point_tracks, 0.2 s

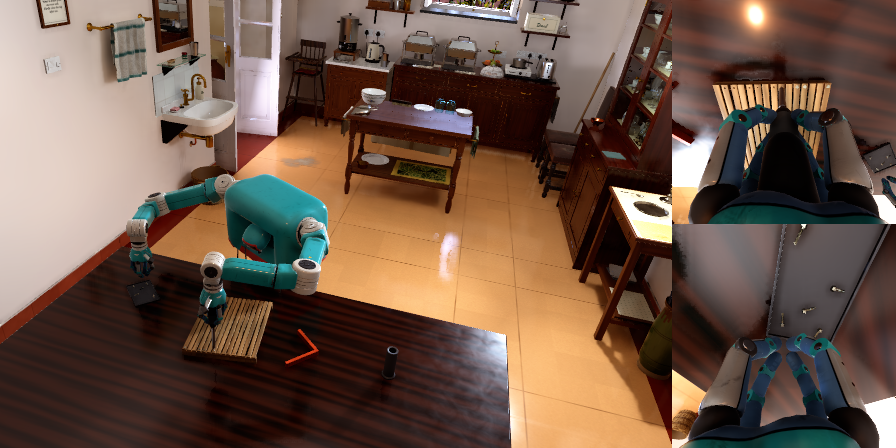R -789 201 2081, -8 87 48, -100 -7 -4, 12, tips 0 -13 123, 13 0 123, 0 12 123, -13 0 123. L -409 313 1691, -13 86 50, -76 24 -61, 22, tips 0 19 123, 19 0 122, 0 -16 122, -16 0 122. Base. Camera 2069, 8 -87 -49
0: (139.0, 247.4, 2.023)
1: (146.1, 272.5, 2.082)
2: (138.2, 272.0, 2.081)
3: (0.000, -0.013, 0.123)
4: (0.013, 0.000, 0.123)
5: (0.000, 0.012, 0.123)
6: (-0.013, 0.000, 0.123)
10: (212.2, 288.6, 1.631)
11: (206.2, 319.5, 1.678)
12: (217.7, 315.0, 1.704)
13: (0.000, 0.019, 0.123)
14: (0.019, 0.000, 0.122)
15: (0.000, -0.016, 0.122)
16: (-0.016, 0.000, 0.122)
base: (0.000, 0.000, 0.000)

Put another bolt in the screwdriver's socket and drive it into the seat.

0: (139.1, 247.3, 2.023)
1: (146.1, 272.5, 2.082)
2: (138.3, 272.0, 2.081)
3: (0.000, -0.013, 0.124)
4: (0.013, 0.000, 0.124)
10: (212.3, 288.7, 1.632)
11: (208.3, 318.8, 1.683)
12: (215.8, 315.9, 1.700)
13: (0.001, -0.004, 0.109)
14: (-0.015, -0.003, 0.098)
15: (0.003, 0.013, 0.101)
16: (0.011, -0.003, 0.103)
